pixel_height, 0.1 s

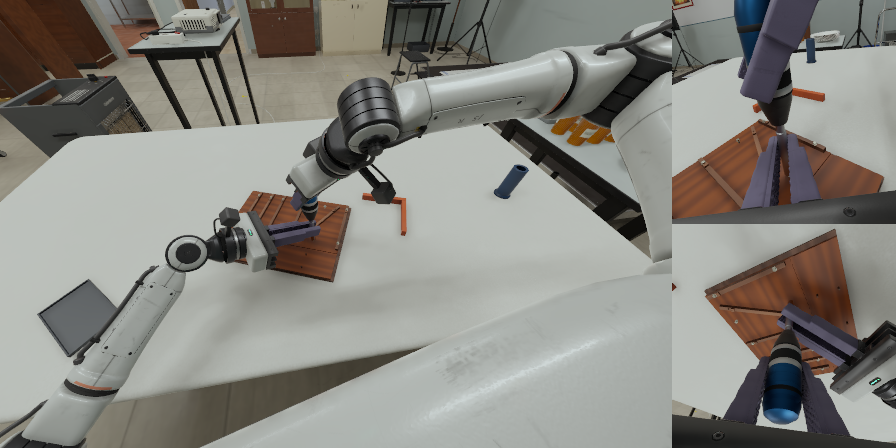R -66 332 350, -40 84 38, -70 0 -72, 37. L -57 426 342, 79 35 50, 53 1 -85, 11. Base. Head -20 50. Camera 491, 0 77 64, 100 0 0

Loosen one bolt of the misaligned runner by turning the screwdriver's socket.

R304197160500494500490 L311227066500494499489 B500500500
